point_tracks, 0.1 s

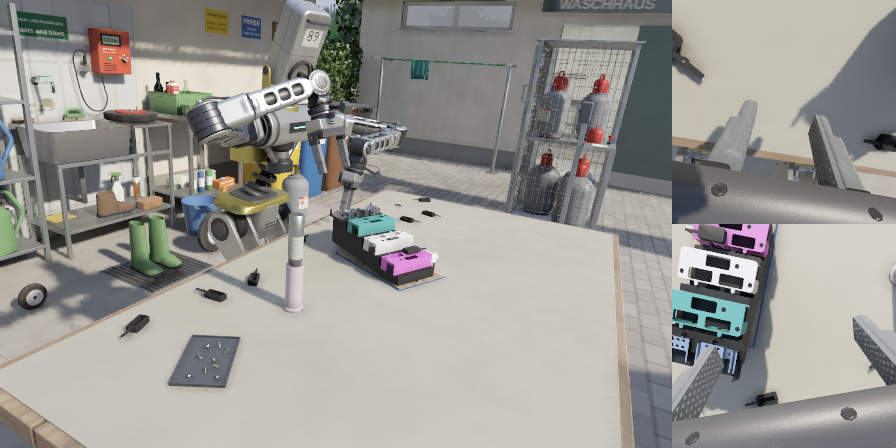R -4 -151 1185, 23 96 15, -50 25 -83, 110. L 33 -59 1580, -24 96 15, -30 7 -95, 45. Base. Camera 526, 7 -94 -32
0: (322.5, 118.6, 1.167)
1: (345.3, 161.3, 1.239)
2: (320.2, 168.5, 1.131)
10: (353.1, 171.9, 1.562)
11: (341.8, 206.2, 1.549)
12: (347.1, 205.5, 1.611)
base: (0.000, 0.000, 0.000)

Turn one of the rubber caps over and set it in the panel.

0: (322.6, 118.7, 1.167)
1: (345.4, 161.5, 1.239)
2: (320.2, 168.6, 1.131)
10: (359.6, 170.2, 1.586)
11: (350.2, 204.4, 1.573)
12: (350.9, 202.6, 1.637)
